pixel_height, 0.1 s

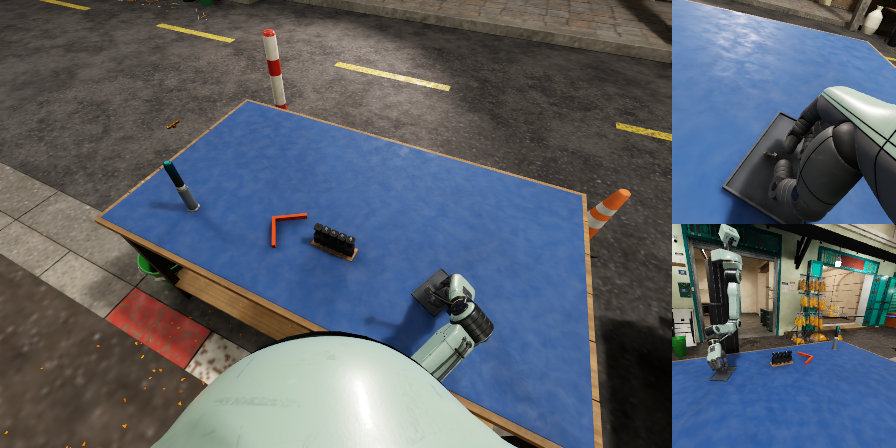R 311 847 378, -27 93 27, 69 0 72, 1, tips 22 42 129, 24 72 130, 8 52 89, -13 49 80. Base. Camera 866, 0 79 61, 100 0 0

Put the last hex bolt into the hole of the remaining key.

R434291016500499500499t500500500i500500500m500500500r500500500 B500500500
